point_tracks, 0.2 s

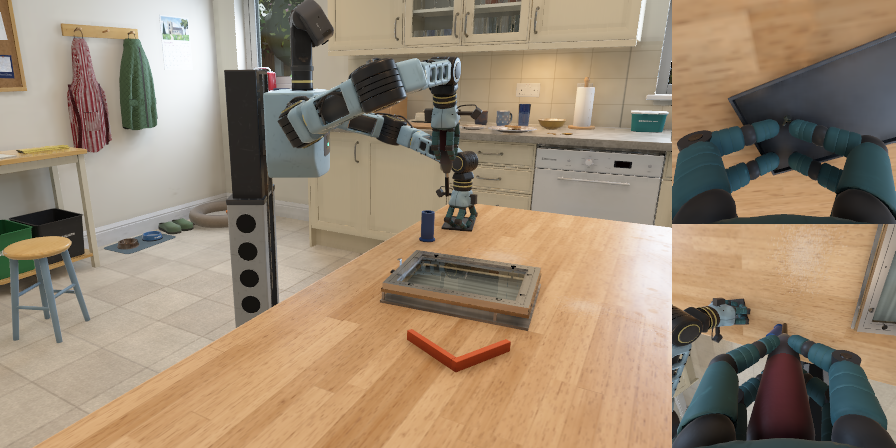R 294 -187 1369, 13 86 49, -39 50 -77, 7, tips 19 -12 129, 19 12 129, -19 12 129, -19 -12 129. L 403 19 1663, 2 96 28, 65 -22 73, 8, tips 19 12 109, 19 -12 109, -19 -12 109, -19 12 109. Base. Camera 485, -1 -96 -28
0: (444.2, 109.2, 1.310)
1: (446.6, 150.8, 1.380)
2: (444.3, 154.9, 1.359)
3: (0.019, -0.012, 0.129)
4: (0.019, 0.012, 0.129)
5: (-0.019, 0.012, 0.129)
6: (-0.019, -0.012, 0.129)
10: (461.3, 192.5, 1.630)
11: (461.4, 227.8, 1.673)
12: (457.4, 229.7, 1.653)
13: (0.019, 0.012, 0.109)
14: (0.019, -0.012, 0.109)
15: (-0.019, -0.012, 0.109)
16: (-0.019, 0.012, 0.109)
base: (0.000, 0.000, 0.000)

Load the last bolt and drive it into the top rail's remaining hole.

0: (444.4, 108.9, 1.310)
1: (446.4, 151.1, 1.377)
2: (444.7, 154.1, 1.361)
3: (0.018, -0.001, 0.124)
4: (0.022, -0.006, 0.120)
5: (-0.016, -0.005, 0.120)
6: (-0.016, 0.008, 0.119)
10: (461.0, 193.9, 1.632)
11: (461.3, 228.9, 1.676)
12: (456.8, 231.1, 1.654)
13: (0.019, 0.012, 0.110)
14: (0.019, -0.011, 0.111)
15: (-0.019, -0.010, 0.110)
16: (-0.019, 0.010, 0.109)
